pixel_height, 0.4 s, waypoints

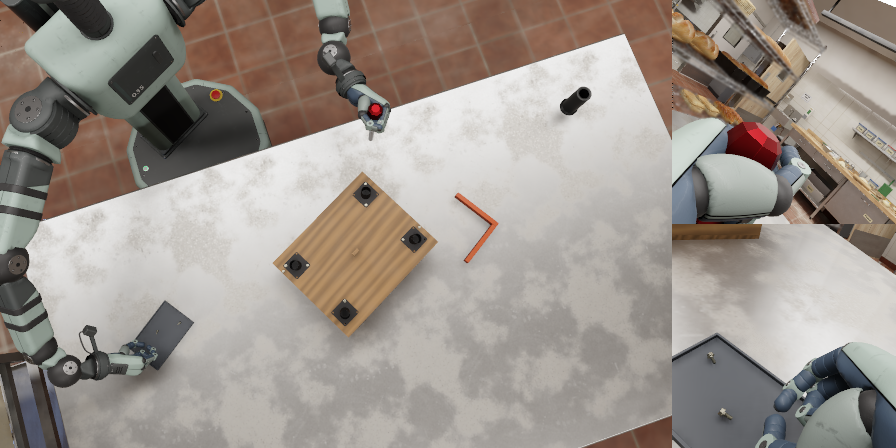R -474 1385 -92, 20 87 45, 90 2 -44, 0, tips 15 31 91, 16 48 92, 5 37 62, -8 33 56. L 67 1046 336, -12 -9 -99, -99 7 11, 0, tips 30 -55 86, 16 -29 60, 4 -28 60, -8 -25 56. Base. Camera 1418, 0 99 15, 100 0 0

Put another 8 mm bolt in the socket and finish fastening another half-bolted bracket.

R153334014499492500501t500500500i500500500m500500499r500500500 L370136372501500500500t498496498i502492485m501490489r499490488 B500500500
